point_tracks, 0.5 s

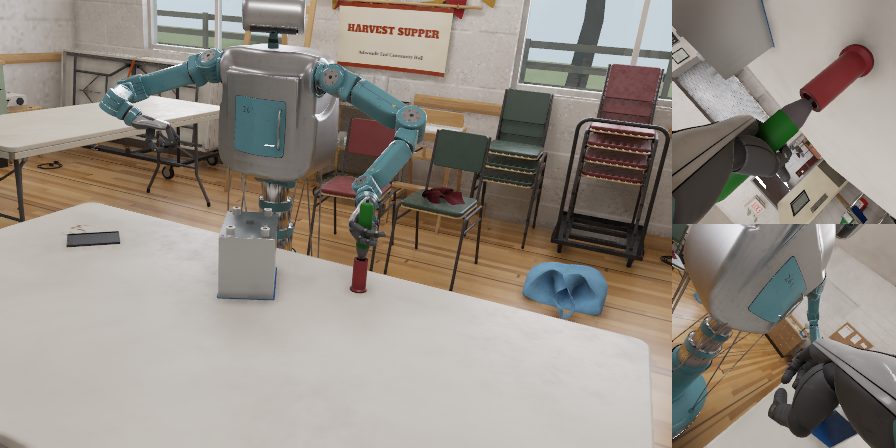R -547 -233 1961, 27 92 27, 96 -25 -11, 3, tips 18 34 106, 19 60 108, 6 43 74. L 111 36 1536, 57 47 -68, 82 -28 50, 0, tips 18 -62 117, 21 -68 124, 5 -38 120. Base. Camera 1459, 7 -94 -33
0: (153.2, 115.2, 1.928)
1: (163.1, 152.0, 1.962)
2: (169.7, 150.2, 1.960)
3: (0.018, 0.034, 0.106)
4: (0.019, 0.060, 0.108)
5: (0.006, 0.043, 0.074)
10: (351.0, 215.5, 1.618)
11: (381.8, 236.1, 1.541)
12: (375.6, 238.4, 1.532)
13: (0.018, -0.062, 0.117)
14: (0.021, -0.068, 0.124)
15: (0.005, -0.038, 0.120)
base: (0.000, 0.000, 0.000)

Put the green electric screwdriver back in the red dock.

0: (153.2, 115.1, 1.929)
1: (163.1, 152.0, 1.963)
2: (169.6, 150.1, 1.960)
3: (0.018, 0.033, 0.106)
4: (0.019, 0.061, 0.108)
5: (0.006, 0.043, 0.075)
10: (350.8, 218.1, 1.620)
11: (381.4, 239.1, 1.545)
12: (375.2, 241.4, 1.535)
13: (0.021, -0.078, 0.107)
14: (0.021, -0.051, 0.119)
15: (0.005, -0.034, 0.118)
